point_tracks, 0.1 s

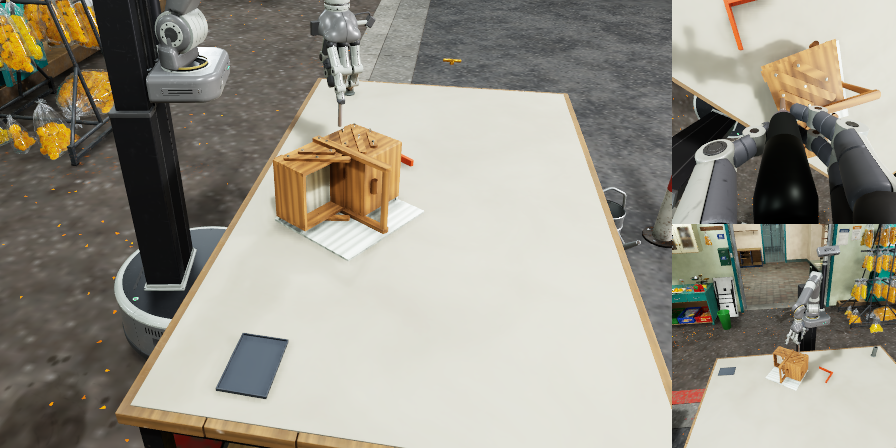R 0 -352 1496, -1 84 53, 42 49 -76, 18, tips 0 -23 175, 30 16 178, 0 18 177, -30 95 176. Base. Camera 855, 0 -84 -55
0: (335.6, 31.7, 1.432)
1: (331.8, 78.5, 1.511)
2: (338.2, 83.3, 1.482)
3: (0.000, -0.023, 0.175)
4: (0.030, 0.016, 0.178)
5: (0.000, 0.018, 0.177)
6: (-0.030, 0.095, 0.176)
base: (0.000, 0.000, 0.000)

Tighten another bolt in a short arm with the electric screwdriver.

0: (336.1, 31.5, 1.432)
1: (333.6, 79.2, 1.505)
2: (337.5, 82.1, 1.488)
3: (0.000, -0.001, 0.166)
4: (0.030, -0.002, 0.170)
5: (0.000, 0.003, 0.171)
6: (-0.030, 0.094, 0.176)
